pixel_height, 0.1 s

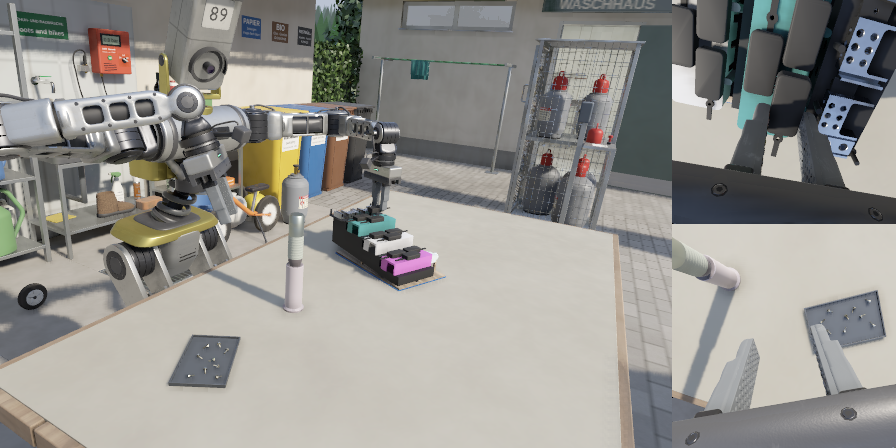R -187 270 822, 34 94 0, -1 1 -100, 45. L 153 370 1296, 1 100 0, -59 0 81, 25. Base. Camera 526, 2 32 95, 100 -7 0

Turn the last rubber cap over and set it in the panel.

R227212256 L378205152500500500476 B500500500
